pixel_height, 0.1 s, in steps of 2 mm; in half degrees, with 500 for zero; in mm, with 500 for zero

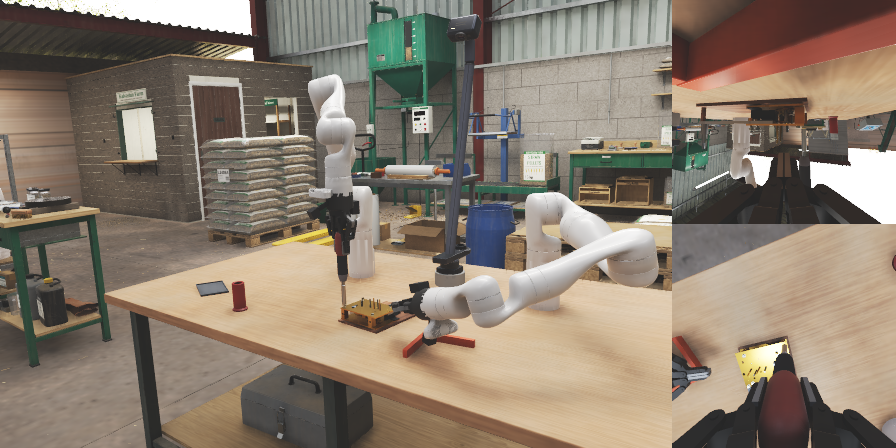R 0 315 1431, 0 100 0, -51 0 86, 35. L 138 451 1295, -48 29 83, -86 0 -50, 0. Camera 1297, -1 18 98, 100 5 0

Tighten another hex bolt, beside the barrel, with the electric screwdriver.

R341246488500500500490 L398305423
